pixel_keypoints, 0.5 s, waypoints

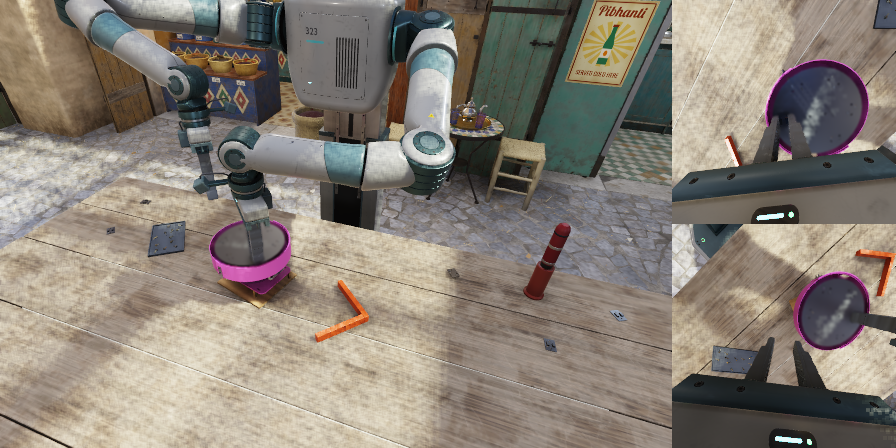R -314 -82 943, 6 89 45, 36 41 -84, 35. L -181 66 853, -2 79 61, -42 -57 71, 17. Base. Camera 698, 2 -81 -59

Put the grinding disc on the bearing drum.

R313398585331453585320466589 L413477504418536498421547505 B500500500
